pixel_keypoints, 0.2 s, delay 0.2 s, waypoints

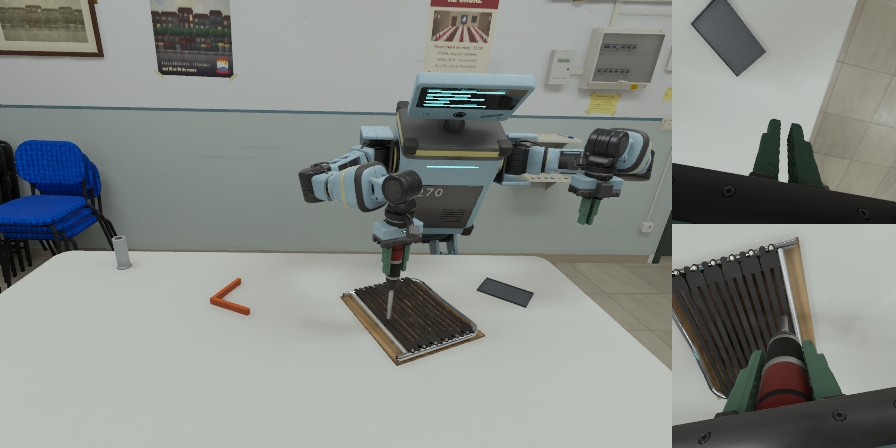R 145 107 957, -2 92 39, -91 15 -40, 37. L 683 -12 1058, -2 93 38, 100 1 3, 9. Base. Camera 654, 2 -92 -38

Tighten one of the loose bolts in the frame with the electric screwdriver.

R582518413586586416568592417 L759429501753492501739492500 B500500500
